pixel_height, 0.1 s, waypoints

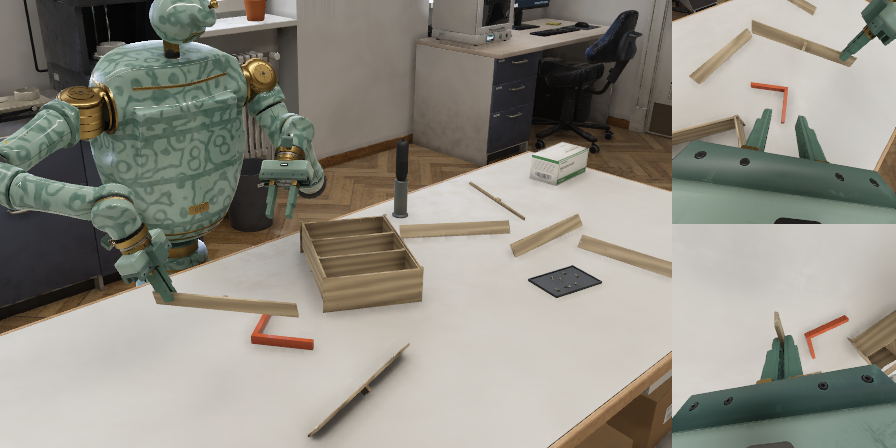R -333 700 1219, 39 92 7, 30 -20 93, 4. L -127 617 1433, -14 67 -73, -97 7 25, 34. Base. Camera 834, 0 41 91, 100 0 0

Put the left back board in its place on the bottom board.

R185268150522498489496 L262220218482511498500
